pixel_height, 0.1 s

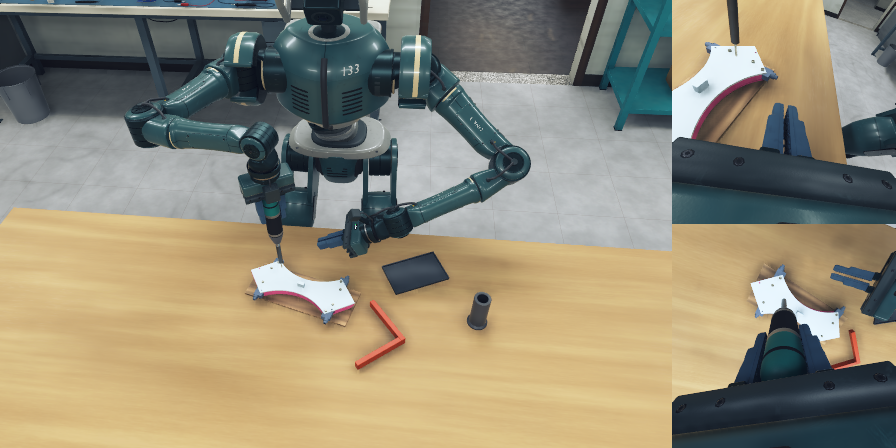R -176 874 884, 0 100 1, 93 -1 37, 36. L -72 1053 957, -90 43 10, 10 -2 99, 4. Base. Camera 1123, -3 72 70, 100 4 0

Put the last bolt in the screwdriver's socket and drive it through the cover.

R261221248500500501490 L321243071499497481503 B500500500
